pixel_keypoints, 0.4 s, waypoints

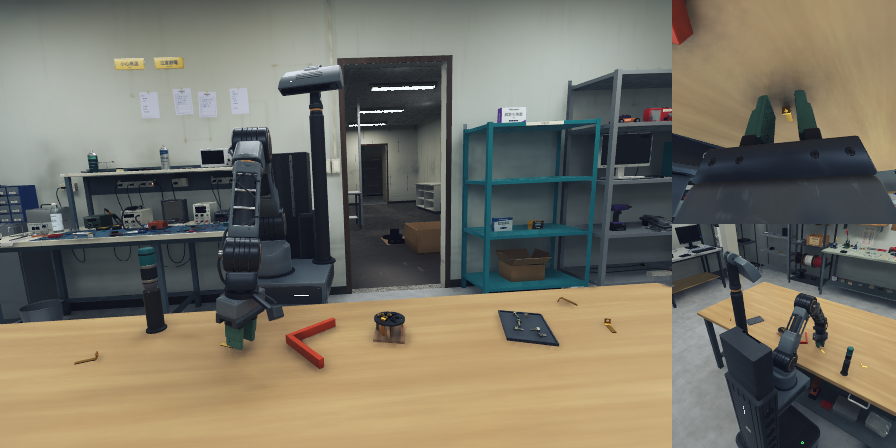R -206 246 707, -8 98 21, -41 16 -90, 28. Base. Camera 369, -4 -99 -15

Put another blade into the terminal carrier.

R406595502411665498398678506 B500500500
